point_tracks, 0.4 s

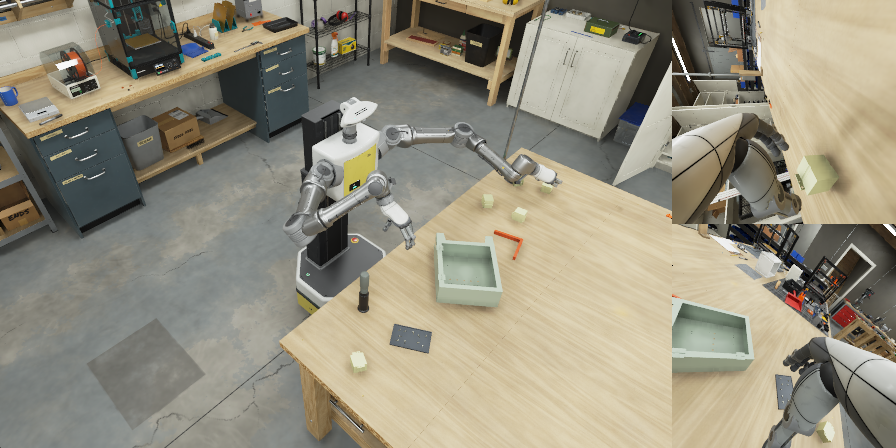R 236 43 1786, 1 74 68, 71 47 -53, 104, tips 9 -10 133, 25 112 135, 7 113 135, -11 113 131. L 1051 -217 2365, 46 3 89, -81 -39 43, 65, tips 12 -10 134, 26 -91 136, 7 -92 135, -11 -43 71. Base. Camera 1554, -1 -74 -68
0: (400.6, 210.3, 1.705)
1: (385.4, 226.6, 1.818)
2: (411.0, 242.5, 1.753)
3: (0.009, -0.010, 0.133)
4: (0.025, 0.112, 0.135)
5: (0.007, 0.113, 0.135)
6: (-0.011, 0.113, 0.131)
10: (544.7, 176.5, 2.259)
11: (537.8, 176.4, 2.384)
12: (554.9, 182.5, 2.347)
13: (0.012, -0.010, 0.134)
14: (0.026, -0.091, 0.136)
15: (0.007, -0.092, 0.135)
16: (-0.011, -0.043, 0.071)
base: (0.000, 0.000, 0.000)

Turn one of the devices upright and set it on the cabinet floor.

0: (400.6, 210.4, 1.704)
1: (385.4, 226.6, 1.818)
2: (411.0, 242.6, 1.753)
10: (544.8, 177.4, 2.266)
11: (537.9, 177.3, 2.391)
12: (555.0, 183.3, 2.354)
14: (0.026, -0.092, 0.136)
15: (0.007, -0.091, 0.136)
